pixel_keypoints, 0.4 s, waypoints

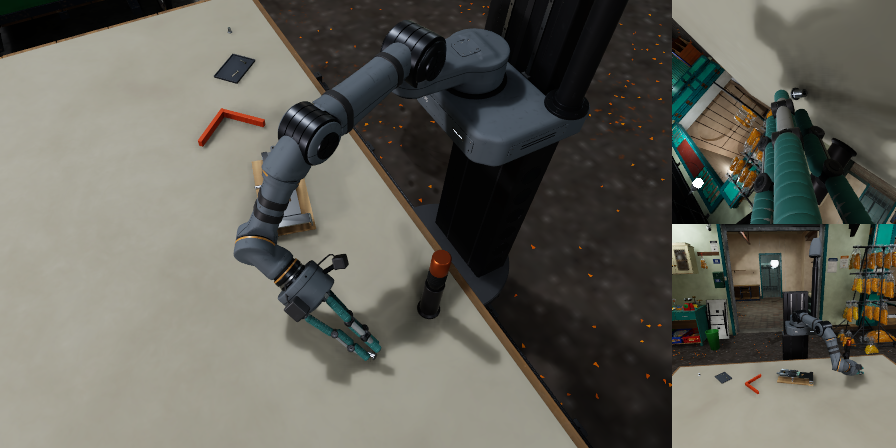R 66 238 1047, 73 67 9, -38 30 87, 22. Base. Camera 1025, -2 -59 -81

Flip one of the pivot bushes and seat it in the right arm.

R503620456543684497530681489
